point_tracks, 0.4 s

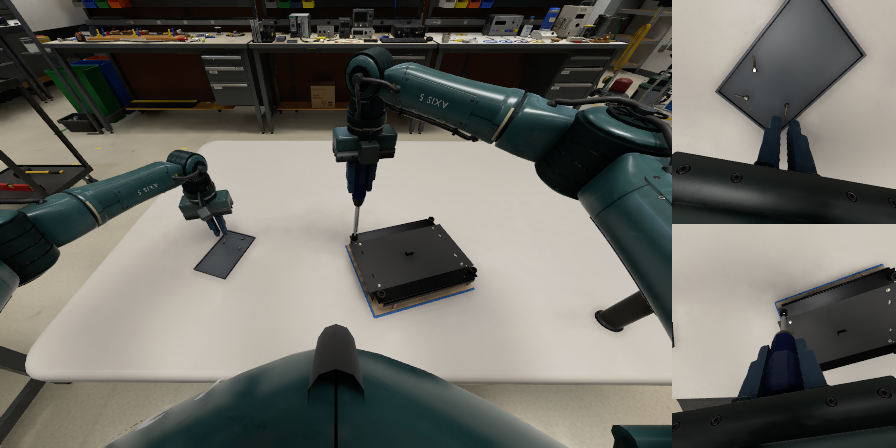R 51 -83 512, -1 71 71, 99 -11 13, 29. L -326 19 673, 1 71 70, -97 17 -16, 9. Base. Head 0 45. Camera 1289, 0 -71 -71
0: (363.8, 129.5, 0.427)
1: (347.6, 185.6, 0.509)
2: (369.6, 183.4, 0.515)
10: (202.7, 196.3, 0.588)
11: (214.1, 230.6, 0.670)
12: (225.0, 228.9, 0.675)
base: (0.000, 0.000, 0.000)
head: (0.000, 0.786)

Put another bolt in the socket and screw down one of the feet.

0: (363.7, 132.0, 0.433)
1: (354.1, 186.3, 0.517)
2: (363.1, 185.5, 0.520)
10: (202.6, 196.3, 0.588)
11: (214.0, 230.6, 0.670)
12: (225.0, 228.9, 0.675)
head: (0.002, 0.786)
